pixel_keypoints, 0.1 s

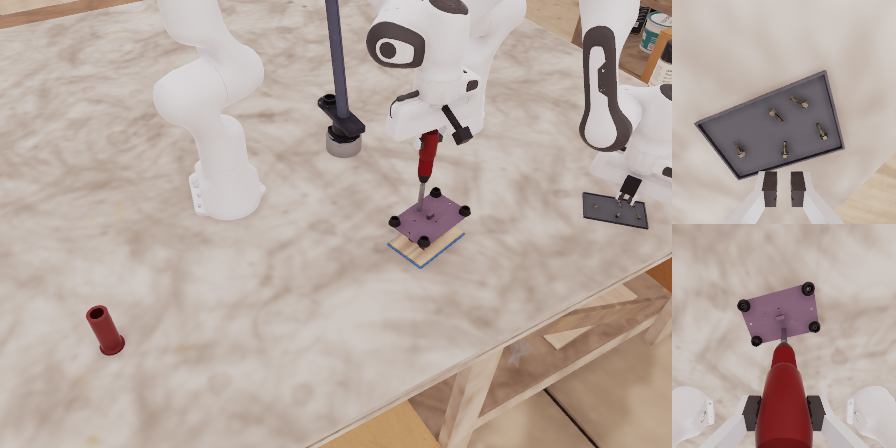R 192 -174 1142, 0 72 70, -88 34 -35, 37. L 694 -64 1330, 0 72 70, 79 43 -44, 11. Camera 1705, 0 -72 -70

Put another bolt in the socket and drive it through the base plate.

R600287492602361491583371494 L807399500
